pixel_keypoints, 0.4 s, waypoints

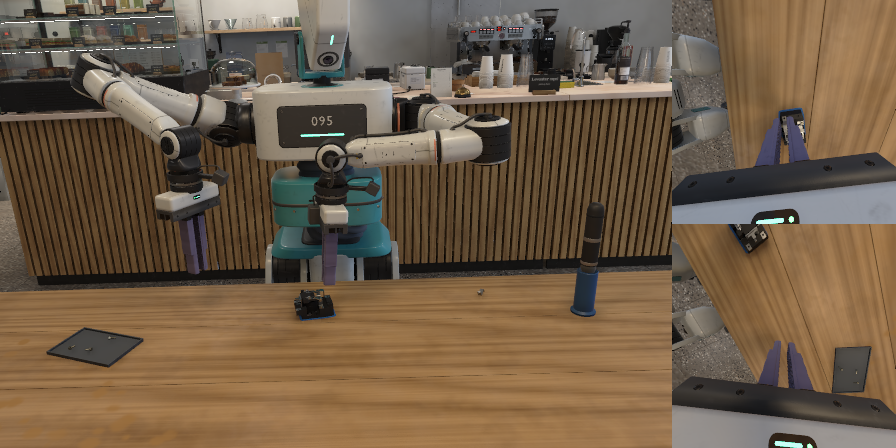R -289 87 1145, 4 94 33, -53 30 -80, 13. L -16 112 1154, -3 95 32, 18 32 -93, 12. Base. Camera 552, -4 -94 -33

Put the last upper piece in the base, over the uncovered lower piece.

R354479500 L493490497493575497490567497 B500500500
